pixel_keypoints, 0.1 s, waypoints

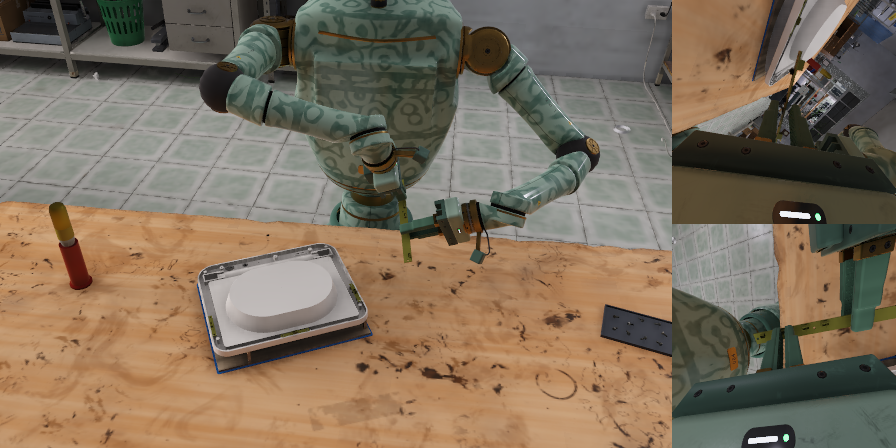R 139 -67 1354, 38 48 79, 3 85 -53, 5. L 149 16 1313, -93 22 29, -36 -49 -80, 17. Base. Camera 937, 0 -80 -60

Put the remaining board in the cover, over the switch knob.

R545406500562447499563459501 L633489497574502497579514497 B500500501
